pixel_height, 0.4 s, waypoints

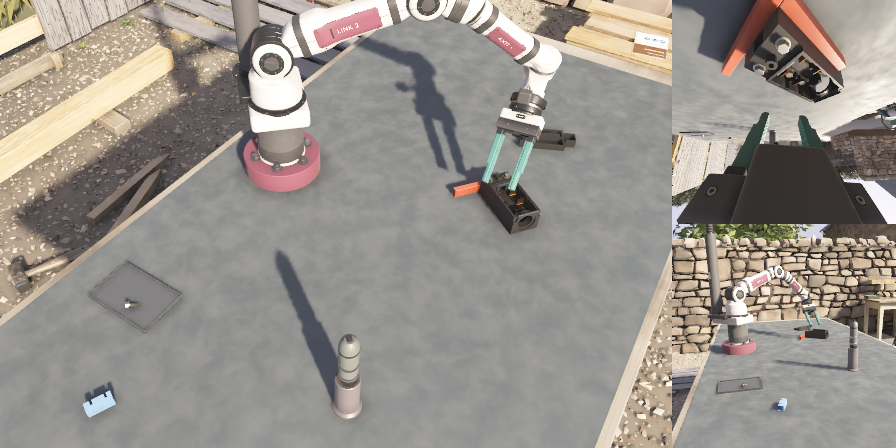R 326 785 853, -33 68 -65, 84 -10 -53, 43. Camera 880, 0 73 68, 100 0 0

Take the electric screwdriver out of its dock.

R481203109503550479516
